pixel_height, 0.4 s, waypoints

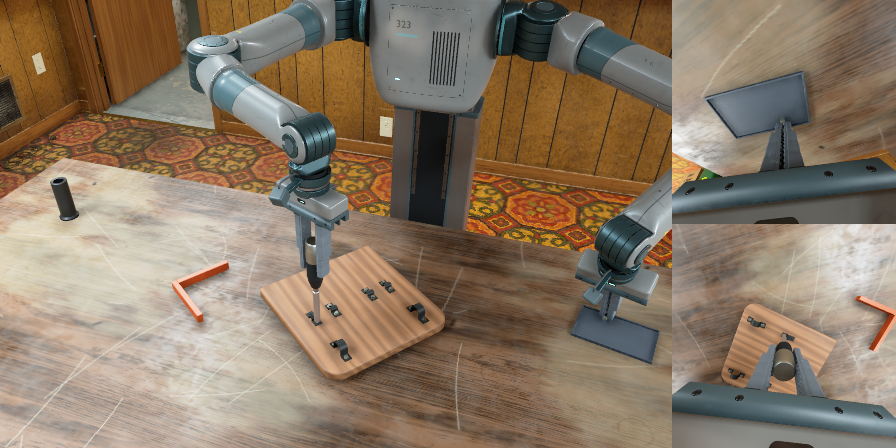R -48 688 863, 0 100 1, -75 0 67, 31. L 537 837 892, 25 91 33, -79 -1 62, 3. Base. Camera 857, -1 57 82, 100 1 0

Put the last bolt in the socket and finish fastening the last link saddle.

R314267161500500501491 L610303038499499500497 B500500500
